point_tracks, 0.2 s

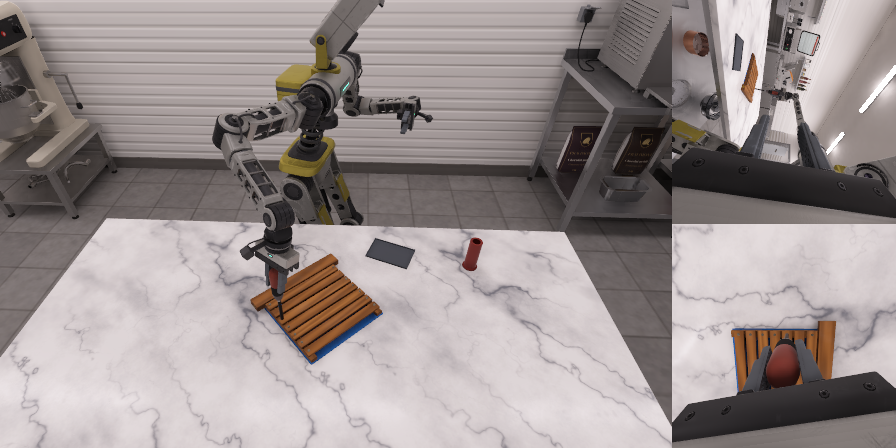R -159 159 1058, -12 85 52, -78 -40 48, 32. L 268 -388 1592, -32 61 -72, -1 -76 -65, 40. Base. Camera 987, -1 -76 -65
0: (276.4, 246.0, 0.996)
1: (281.6, 288.2, 1.045)
2: (267.6, 278.9, 1.070)
10: (408.5, 112.1, 1.679)
11: (403.6, 117.7, 1.573)
12: (402.1, 131.7, 1.612)
base: (0.000, 0.000, 0.000)

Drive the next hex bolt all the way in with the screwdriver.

0: (276.6, 247.3, 0.998)
1: (277.4, 286.4, 1.055)
2: (272.0, 282.8, 1.065)
10: (408.5, 112.1, 1.678)
11: (403.6, 117.7, 1.572)
12: (402.1, 131.8, 1.611)
